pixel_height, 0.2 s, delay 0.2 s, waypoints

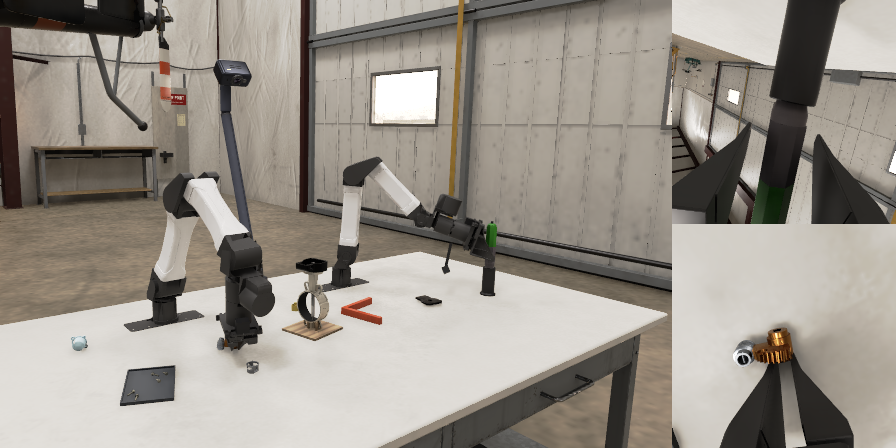R -225 497 1210, -5 98 17, 93 -2 35, 13. L 491 388 1693, 94 30 -18, 18 1 98, 60. Camera 511, 0 17 99, 100 -2 0

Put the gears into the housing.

R236334042499501499490 L479250139500499501499
